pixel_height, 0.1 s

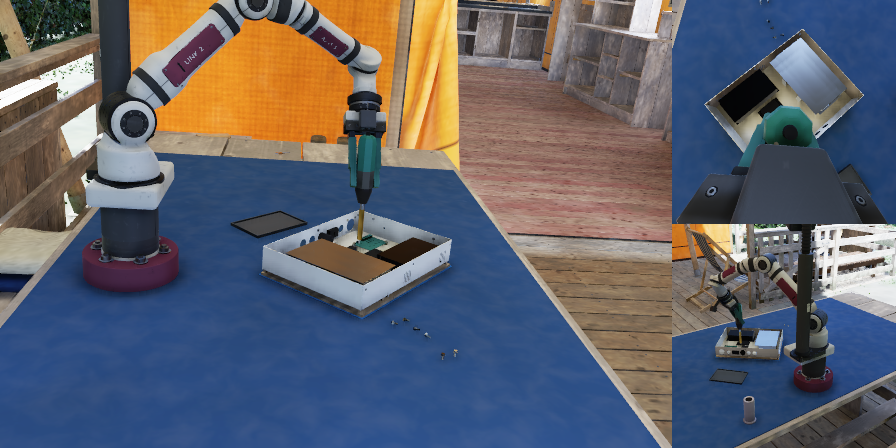R 86 390 1287, 6 88 -47, -99 0 -12, 34. Camera 557, 3 35 94, 100 -8 0

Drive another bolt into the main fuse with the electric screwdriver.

R363184160500500500466
